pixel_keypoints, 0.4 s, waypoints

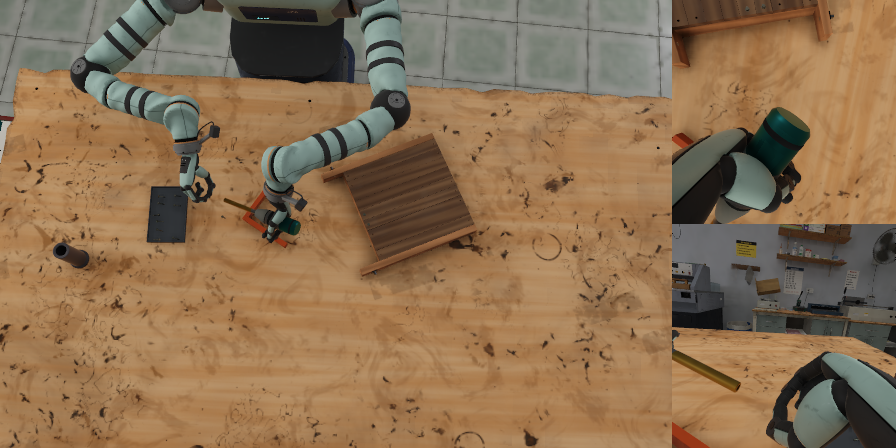R -301 -63 1416, 51 62 60, -49 78 -38, 0, tips 15 33 91, 17 42 91, 5 37 58. L -154 30 1354, -48 86 19, -30 5 -95, 0, tips 15 -43 99, 20 -44 104, 4 -34 100. Base. Camera 1466, 1 -25 -97

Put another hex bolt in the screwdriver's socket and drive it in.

R350403500382456496378465495t500501499i500499499m500501500 L456450499430519500434518500t510485491i496519490m500501500
